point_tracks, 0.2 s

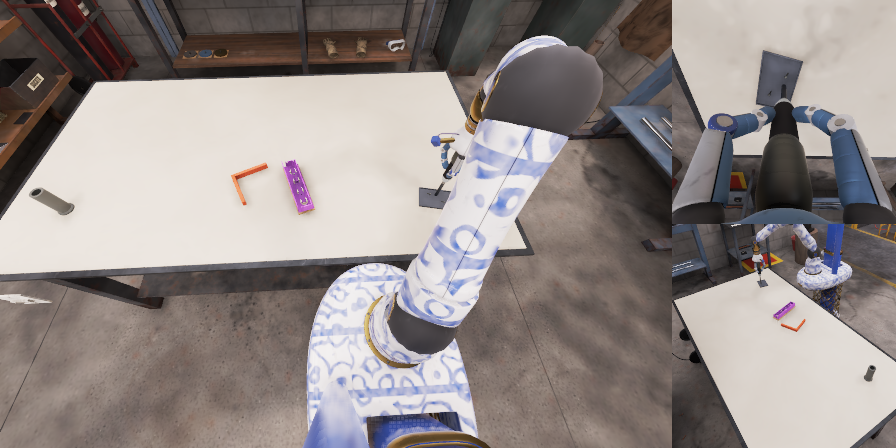R 345 -163 732, 1 48 88, 43 -79 43, 23, tips 0 -19 146, 17 10 146, -17 10 147. Base. Camera 700, 0 -48 -88
0: (470.0, 136.4, 0.627)
1: (449.2, 173.2, 0.723)
2: (452.4, 163.2, 0.741)
3: (0.000, -0.019, 0.146)
4: (0.017, 0.010, 0.146)
5: (-0.017, 0.010, 0.147)
base: (0.000, 0.000, 0.000)

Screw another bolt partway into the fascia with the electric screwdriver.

0: (471.4, 132.4, 0.616)
1: (450.6, 168.6, 0.715)
2: (452.8, 161.9, 0.727)
3: (0.000, 0.003, 0.133)
4: (-0.011, -0.006, 0.128)
5: (0.012, -0.008, 0.127)
